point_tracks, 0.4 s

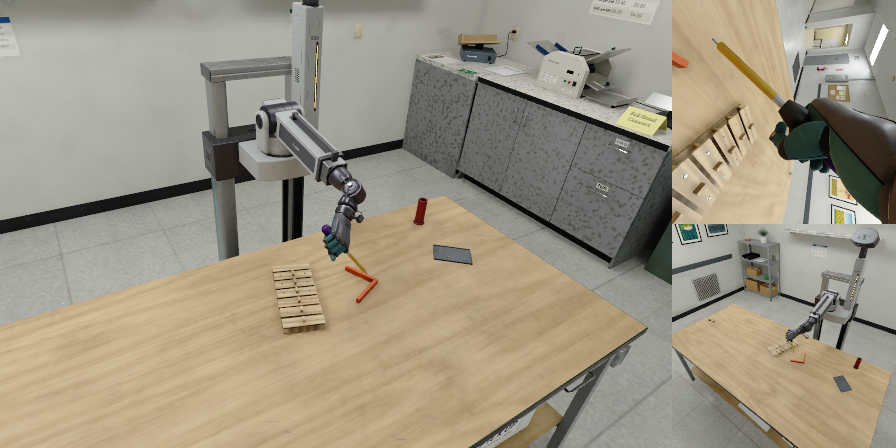R -36 100 1436, -70 69 16, 33 52 -79, 0, tips 34 65 102, 19 32 73, 5 29 74, -8 26 68, -20 28 67. Base. Camera 1815, 6 -83 -55
0: (350.5, 228.3, 1.416)
1: (322.6, 252.9, 1.443)
2: (324.5, 256.6, 1.428)
3: (0.034, 0.065, 0.102)
4: (0.019, 0.032, 0.073)
5: (0.005, 0.029, 0.074)
6: (-0.008, 0.026, 0.068)
7: (-0.020, 0.028, 0.067)
base: (0.000, 0.000, 0.000)

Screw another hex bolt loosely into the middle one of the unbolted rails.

0: (332.1, 241.2, 1.390)
1: (297.2, 260.2, 1.385)
2: (299.7, 264.2, 1.371)
3: (0.032, 0.067, 0.100)
4: (0.019, 0.031, 0.068)
6: (-0.008, 0.026, 0.064)
7: (-0.017, 0.028, 0.053)
